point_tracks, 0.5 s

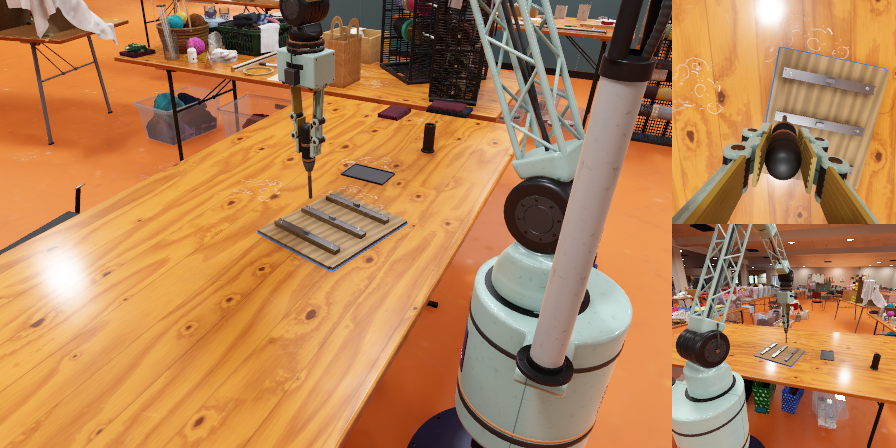R -71 -204 1383, 0 86 52, 78 32 -53, 35. Base. Camera 728, 1 -87 -50
0: (306.1, 98.2, 1.321)
1: (299.3, 141.1, 1.397)
2: (315.5, 146.3, 1.368)
base: (0.000, 0.000, 0.000)

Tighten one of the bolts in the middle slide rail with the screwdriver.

0: (305.2, 100.5, 1.324)
1: (303.2, 145.0, 1.390)
2: (309.0, 146.9, 1.380)
